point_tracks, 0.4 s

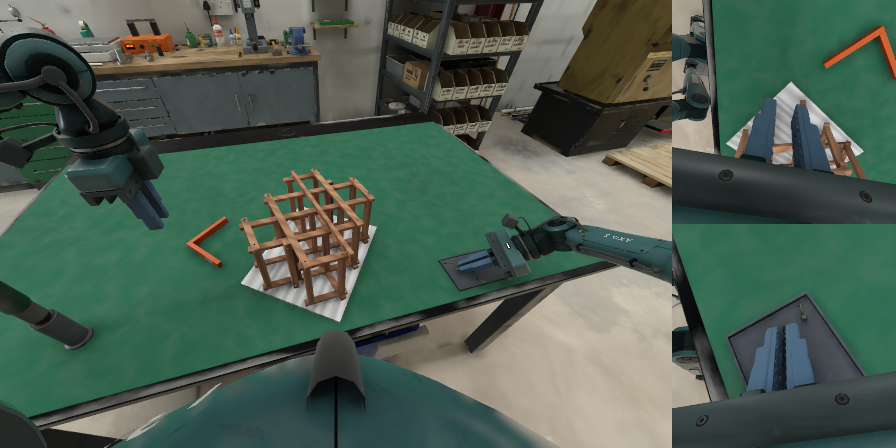R 330 108 633, -77 42 49, 7 -70 71, 6. L -290 -12 398, 0 70 71, -17 -70 69, 16. Base. Head 0 45. Camera 546, 0 -71 -71
0: (516.5, 248.0, 0.575)
1: (465.4, 269.6, 0.624)
2: (462.3, 261.2, 0.642)
10: (106.2, 147.2, 0.313)
11: (158.9, 208.4, 0.411)
12: (151.5, 223.6, 0.386)
base: (0.000, 0.000, 0.000)
head: (0.000, 0.784)

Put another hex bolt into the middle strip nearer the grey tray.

0: (510.4, 235.6, 0.540)
1: (458.5, 260.0, 0.601)
2: (456.2, 253.1, 0.615)
10: (106.1, 147.2, 0.313)
11: (158.8, 208.4, 0.411)
12: (151.4, 223.6, 0.386)
